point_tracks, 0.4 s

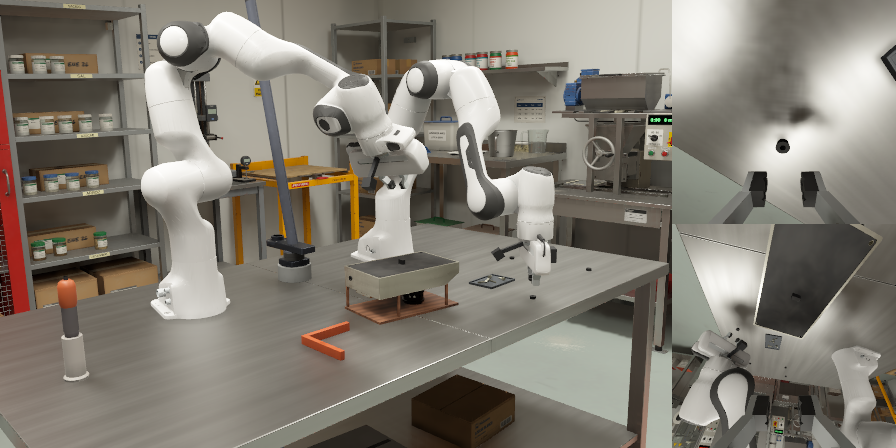R 148 -98 1610, 39 79 48, -77 0 64, 24. L 512 141 1717, 3 98 19, 7 -20 98, 28. Camera 1297, -3 -98 -19
0: (378.2, 141.1, 1.552)
1: (403.6, 182.5, 1.596)
2: (388.7, 183.2, 1.624)
10: (534.1, 232.1, 1.693)
11: (530.7, 274.9, 1.740)
12: (534.9, 280.0, 1.693)

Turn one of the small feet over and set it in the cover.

0: (371.3, 147.4, 1.536)
1: (400.4, 185.8, 1.584)
2: (389.2, 181.1, 1.621)
10: (533.8, 233.7, 1.693)
11: (530.7, 276.5, 1.740)
12: (534.8, 281.6, 1.693)
